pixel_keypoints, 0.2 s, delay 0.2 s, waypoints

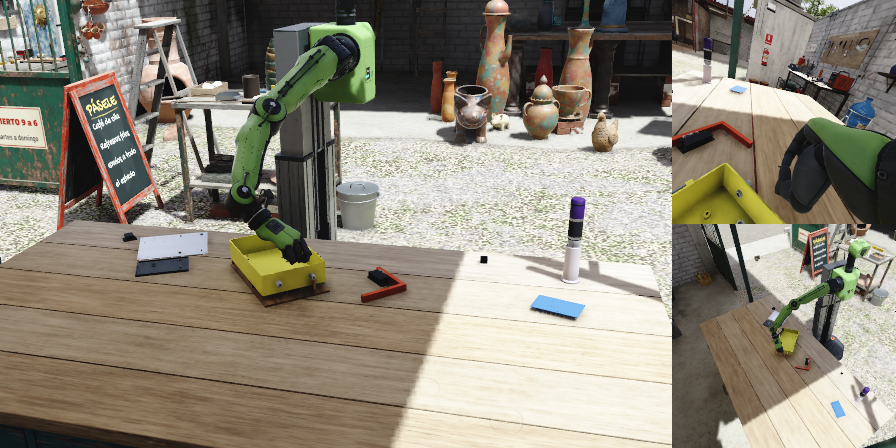R -88 100 1734, 36 83 43, 69 8 -72, 0, tips 18 41 105, 19 54 107, 7 44 66, -10 41 59. Base. Camera 1590, -3 -93 -37

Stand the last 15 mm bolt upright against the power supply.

R462505491480565487486567482t500502500i500498499m500500500r500500500 B500500500
